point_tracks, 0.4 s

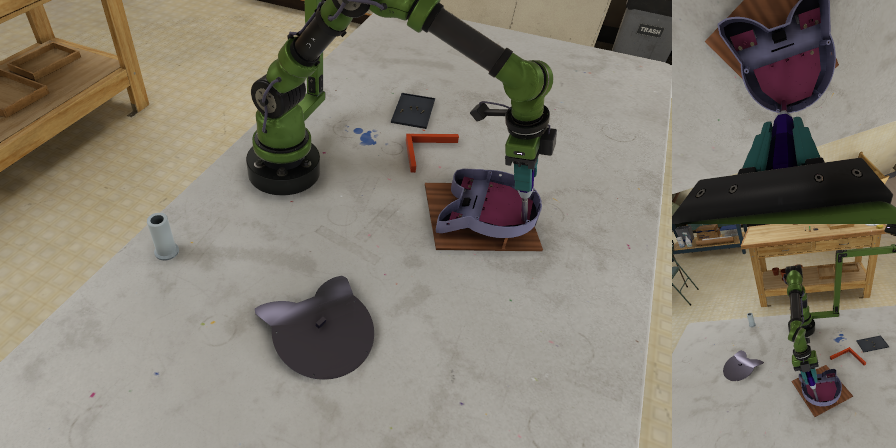R 354 -87 1005, 25 63 74, 44 -75 49, 28. Camera 811, 1 -71 -70
0: (526.0, 127.5, 0.916)
1: (521.5, 185.5, 0.993)
2: (528.3, 167.4, 1.016)

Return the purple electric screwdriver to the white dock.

0: (502.9, 138.5, 0.915)
1: (512.3, 185.4, 0.999)
2: (515.2, 176.8, 1.007)
